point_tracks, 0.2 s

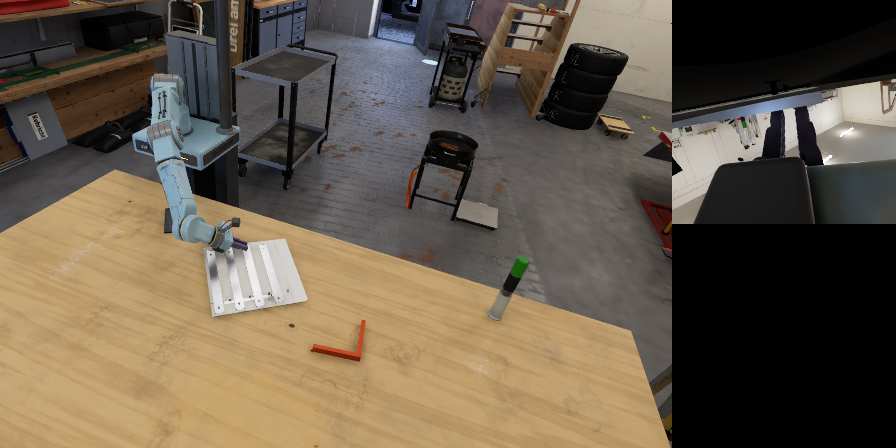R -310 76 1365, 74 33 59, -33 -59 74, 12. Base. Camera 1691, 12 -80 -58
0: (210.2, 234.5, 1.294)
1: (243.7, 248.5, 1.354)
2: (242.2, 242.6, 1.377)
base: (0.000, 0.000, 0.000)

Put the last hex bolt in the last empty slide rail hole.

0: (210.9, 230.1, 1.286)
1: (241.6, 248.1, 1.350)
2: (240.1, 242.2, 1.373)
